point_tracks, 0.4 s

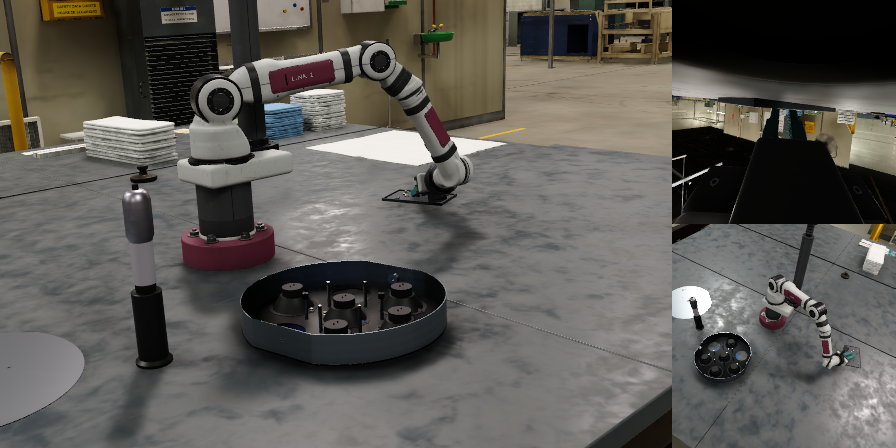R 193 -74 1781, -18 13 97, -97 10 -20, 13. Camera 435, -5 -96 -27
0: (434.7, 181.3, 1.664)
1: (425.3, 190.2, 1.784)
2: (411.9, 191.5, 1.777)

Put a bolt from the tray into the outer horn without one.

0: (440.8, 175.4, 1.667)
1: (426.1, 185.0, 1.786)
2: (412.1, 186.8, 1.775)
